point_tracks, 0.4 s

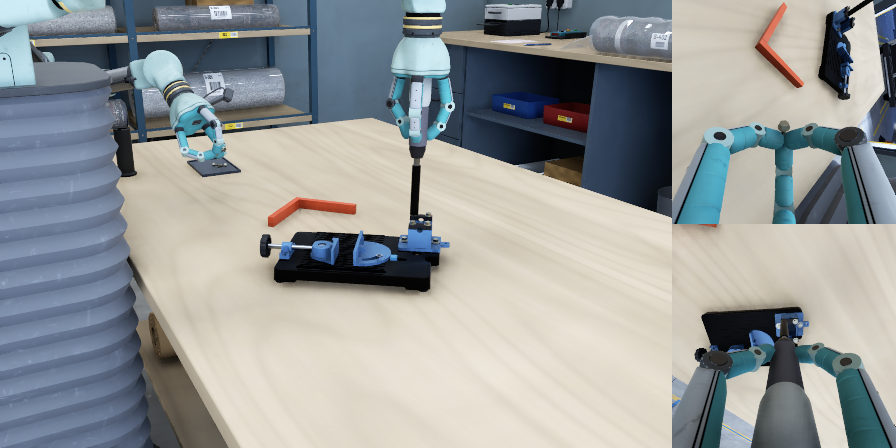R 131 -147 1072, 0 94 33, 74 23 -64, 21, tips 0 -19 145, 15 11 145, -16 8 145. L -242 -138 1355, 53 80 -28, 47 -55 -68, 0, tips 0 9 132, 8 -5 133, -6 -3 131. Base. Camera 438, -1 -94 -34
0: (420.2, 54.7, 1.032)
1: (406.5, 129.6, 1.086)
2: (427.3, 133.2, 1.059)
3: (0.000, -0.019, 0.145)
4: (0.015, 0.011, 0.145)
5: (-0.016, 0.008, 0.145)
10: (188.0, 110.5, 1.388)
11: (217.7, 151.9, 1.348)
12: (214.1, 158.1, 1.362)
13: (0.000, 0.009, 0.132)
14: (0.008, -0.005, 0.133)
15: (-0.006, -0.003, 0.131)
base: (0.000, 0.000, 0.000)

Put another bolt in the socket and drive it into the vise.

0: (416.3, 37.7, 1.023)
1: (406.4, 114.5, 1.073)
2: (419.6, 116.7, 1.056)
3: (0.002, 0.004, 0.133)
4: (-0.014, -0.008, 0.123)
5: (0.015, -0.007, 0.123)
10: (187.3, 110.4, 1.388)
11: (217.0, 151.8, 1.347)
12: (213.6, 157.9, 1.361)
13: (0.000, 0.004, 0.129)
14: (0.006, -0.001, 0.131)
15: (-0.004, -0.002, 0.130)
